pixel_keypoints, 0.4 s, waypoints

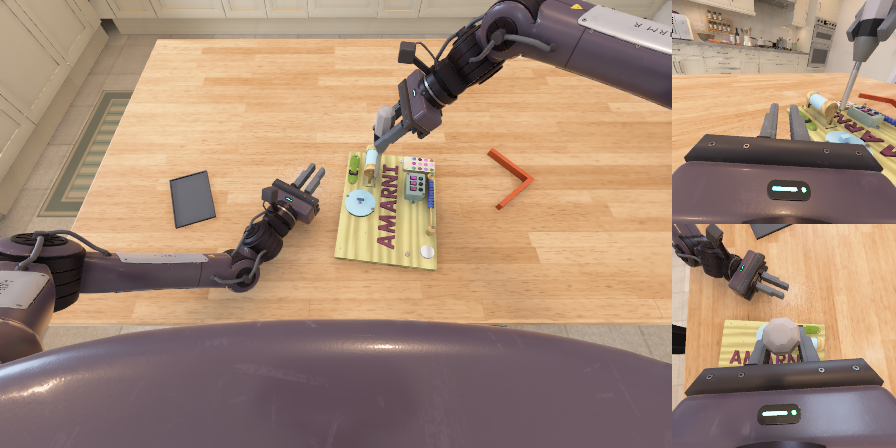R 90 -178 606, -60 37 70, 0 -88 47, 34. L -47 -123 706, 51 -77 40, 86 45 -24, 16. Base. Head 0 62. Camera 646, 0 -46 -89

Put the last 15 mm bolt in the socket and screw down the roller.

R589320532542382542541371515 L450476498486424498473415498 B500500500 E500499
